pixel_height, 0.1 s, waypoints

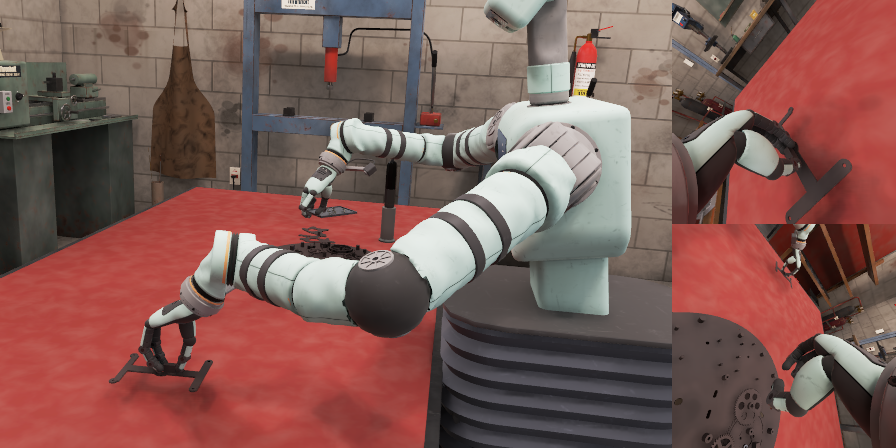R -36 348 1413, -14 98 12, -62 1 -78, 8, tips 15 25 90, 15 54 92, 5 36 62. L -225 454 884, 0 100 0, 99 0 -13, 14, tips 13 -25 104, 20 -52 105, 5 -53 105. Base. Camera 501, 1 25 97, 100 -5 0

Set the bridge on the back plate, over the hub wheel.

R311216152499500501499t500500500i500500500m500500500 L181355047500522500497t500499499i500501500m500500500 B500501500
